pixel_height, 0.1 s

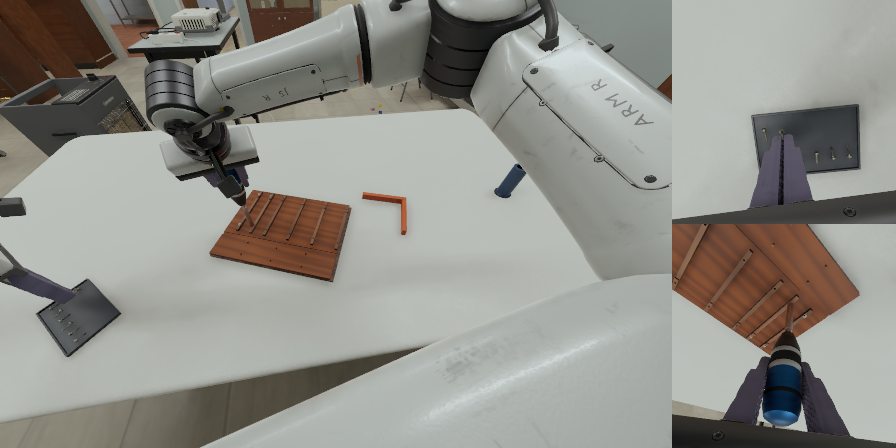R -227 324 389, -22 85 48, -91 0 -41, 37. L -565 449 184, 0 100 0, 87 0 -50, 2. Base. Head -20 50. Camera 488, 0 77 64, 100 0 0

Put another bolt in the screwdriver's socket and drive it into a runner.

R234184158500500500490 L061287065505503493498 B500500500
